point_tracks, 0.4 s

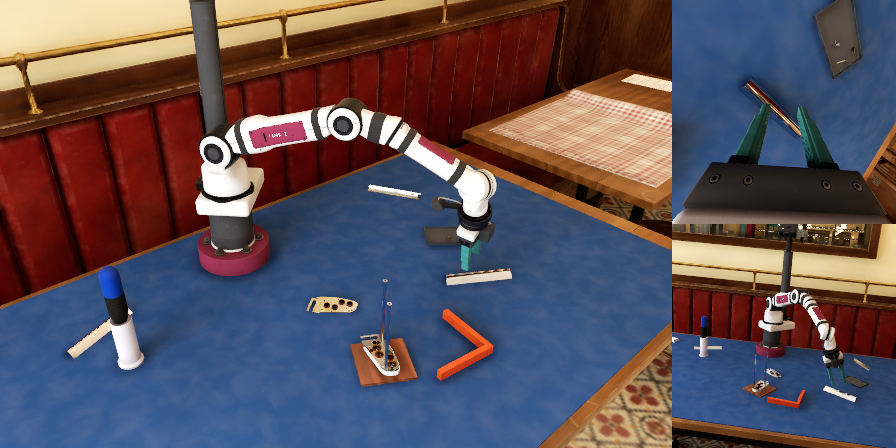R 305 75 1307, 13 61 78, 57 -69 44, 40. Camera 804, 0 -85 -52
0: (472.7, 223.9, 1.213)
1: (463.7, 265.9, 1.293)
2: (476.0, 246.8, 1.320)

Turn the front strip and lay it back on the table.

0: (476.0, 220.0, 1.221)
1: (467.8, 267.0, 1.287)
2: (472.6, 247.7, 1.326)
